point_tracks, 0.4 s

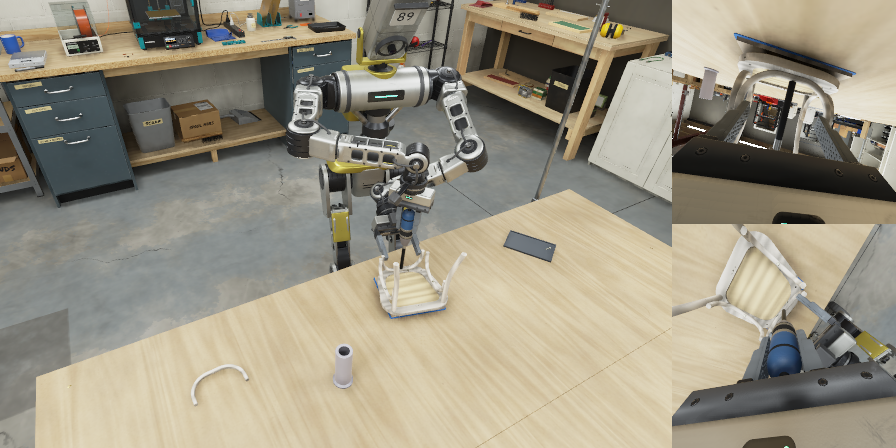R 194 5 1194, -1 80 61, -90 -28 34, 35. L 190 84 1265, 23 86 -46, 96 -12 25, 91. Base. Camera 907, 2 -80 -60
0: (411.5, 187.7, 1.121)
1: (415.8, 227.6, 1.184)
2: (396.7, 222.1, 1.203)
10: (388.8, 217.0, 1.320)
11: (418.2, 249.5, 1.278)
12: (382.9, 254.9, 1.251)
base: (0.000, 0.000, 0.000)

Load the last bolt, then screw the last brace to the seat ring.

0: (412.9, 176.9, 1.101)
1: (415.4, 217.6, 1.166)
2: (399.5, 213.1, 1.182)
10: (388.9, 217.4, 1.321)
11: (416.1, 250.4, 1.278)
12: (384.9, 255.0, 1.254)
